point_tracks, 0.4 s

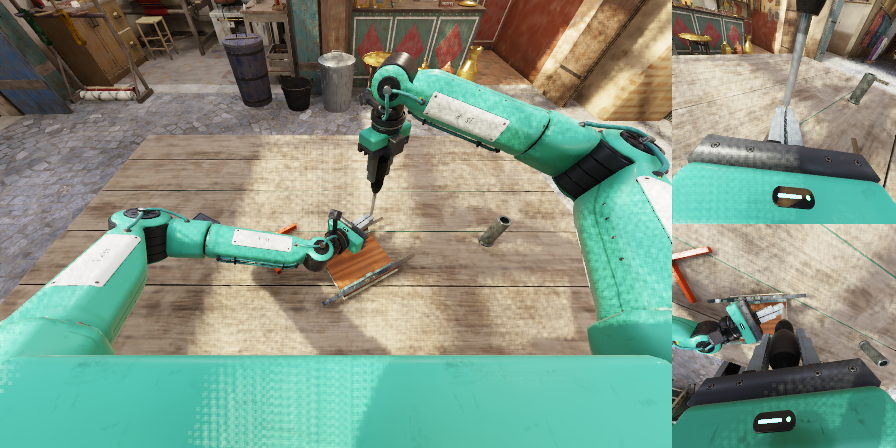R 106 -127 580, 1 63 78, 81 -46 36, 37. L 98 -15 709, 70 -44 57, 71 56 -44, 2. Base. Head 0 52. Camera 650, 0 -61 -79
0: (385.3, 126.2, 0.487)
1: (368.8, 176.5, 0.570)
2: (385.9, 167.7, 0.591)
10: (340.2, 236.9, 0.641)
11: (370.1, 220.0, 0.704)
12: (364.5, 216.1, 0.714)
base: (0.000, 0.000, 0.000)
head: (0.000, 0.908)

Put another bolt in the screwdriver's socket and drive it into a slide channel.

0: (385.5, 125.6, 0.485)
1: (370.4, 175.3, 0.571)
2: (384.8, 167.9, 0.588)
10: (340.1, 236.9, 0.641)
11: (371.8, 221.7, 0.702)
12: (362.5, 215.0, 0.718)
head: (0.002, 0.908)
